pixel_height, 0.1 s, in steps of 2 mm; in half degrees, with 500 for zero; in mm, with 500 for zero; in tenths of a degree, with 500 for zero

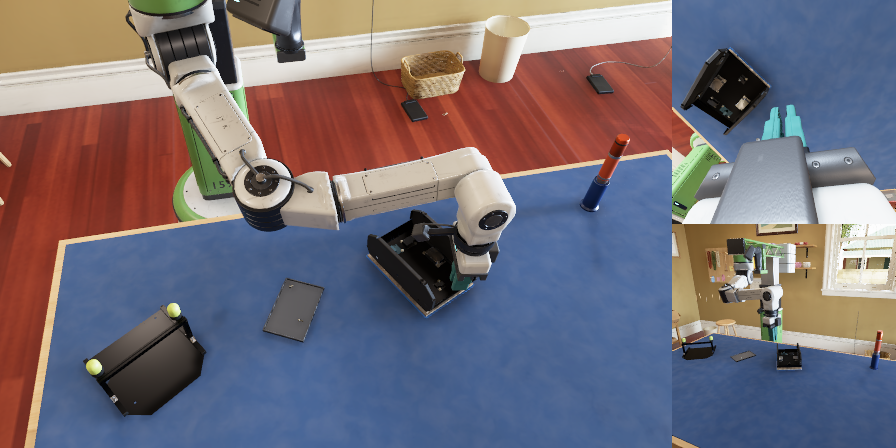R 230 830 586, 0 100 6, 3 6 -100, 10. Base. Camera 1819, 0 75 66, 100 0 0

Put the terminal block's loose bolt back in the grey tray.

R457273487504470499501
